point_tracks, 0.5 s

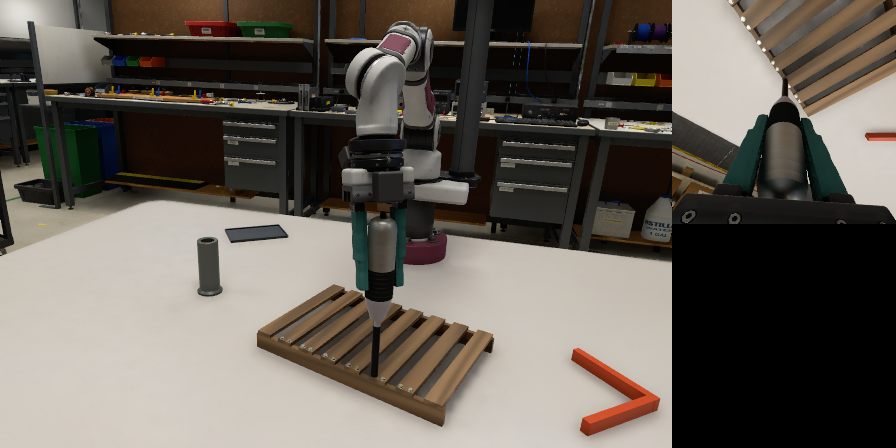R 55 68 616, 3 99 13, 95 -7 29, 36. Camera 428, 3 -95 -31
0: (376.9, 181.5, 0.600)
1: (358.0, 279.4, 0.607)
2: (399.1, 274.8, 0.624)

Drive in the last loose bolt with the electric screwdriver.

0: (395.7, 178.3, 0.605)
1: (382.0, 273.7, 0.615)
2: (396.4, 273.4, 0.621)
